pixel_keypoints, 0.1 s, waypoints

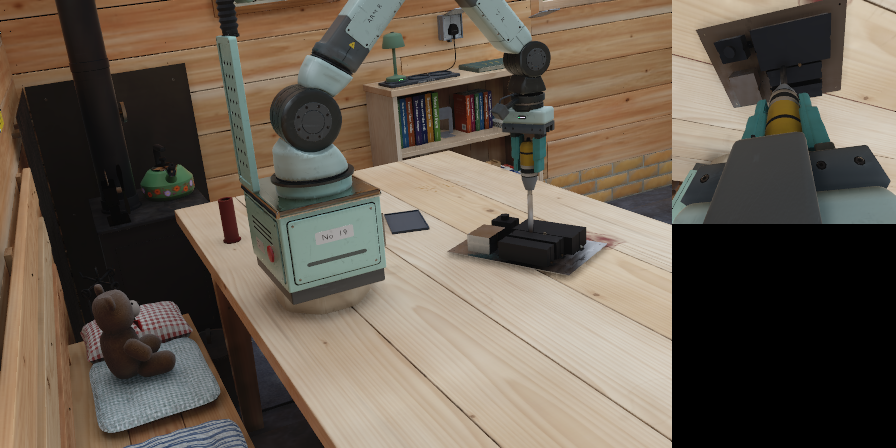R 411 -126 1508, 11 94 32, 74 14 -66, 36. Camera 622, -11 -94 -33

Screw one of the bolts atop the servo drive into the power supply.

R690328500686411493695412508
